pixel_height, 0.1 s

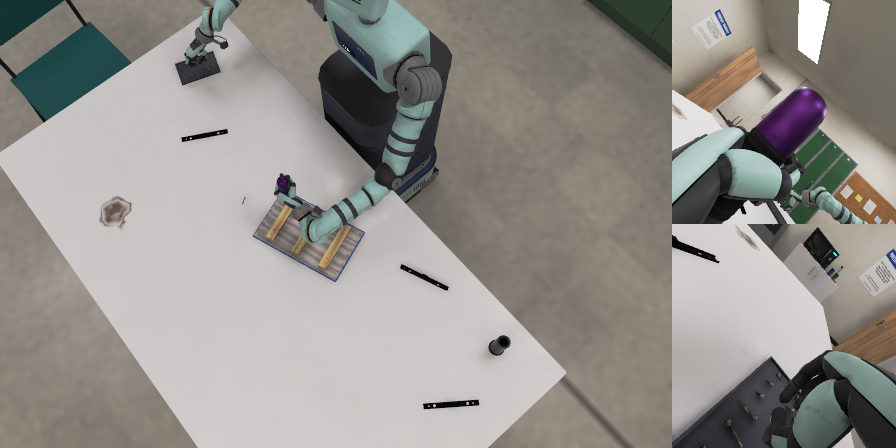R -587 1877 1313, -6 100 -3, -88 -7 -46, 2, tips 15 29 90, 15 50 92, 6 36 62. L -234 1722 802, 2 -23 97, 99 17 2, 0, tips 31 -52 87, 16 -28 63, 4 -27 62. Base. Camera 1909, -4 94 34, 100 5 0

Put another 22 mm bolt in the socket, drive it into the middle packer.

R197064032500500500500t500500500i500500500m500500500 L285172184502500501500t497489493i501490478m501489486 B500500500
